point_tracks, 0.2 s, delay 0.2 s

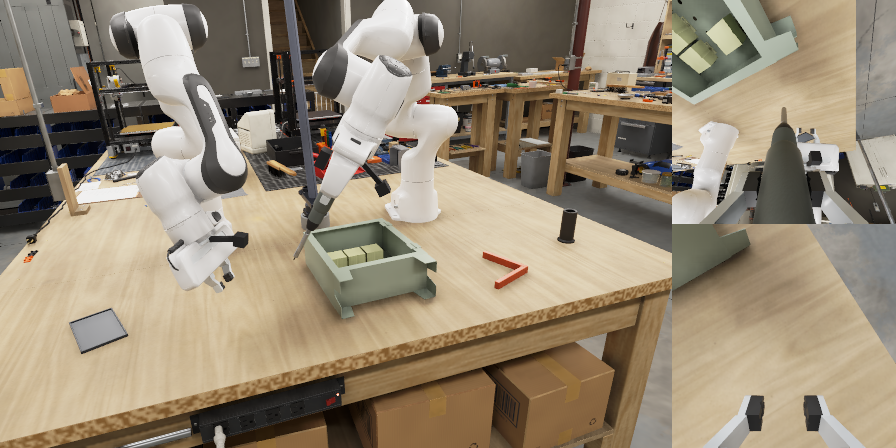R -243 122 962, 47 85 24, -22 37 -90, 33. L -16 -63 921, -44 79 43, -16 40 -90, 37. Camera 582, -5 -93 -37
0: (192.0, 232.7, 0.934)
1: (227.7, 273.9, 0.986)
2: (216.7, 285.9, 0.939)
10: (353.7, 142.1, 0.870)
11: (324.7, 197.3, 0.896)
12: (329.4, 188.0, 0.947)

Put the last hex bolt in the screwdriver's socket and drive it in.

0: (160.4, 200.6, 0.917)
1: (200.6, 242.2, 0.979)
2: (182.8, 257.3, 0.912)
10: (373.6, 115.9, 0.914)
11: (357.9, 173.5, 0.942)
12: (360.2, 167.3, 0.985)
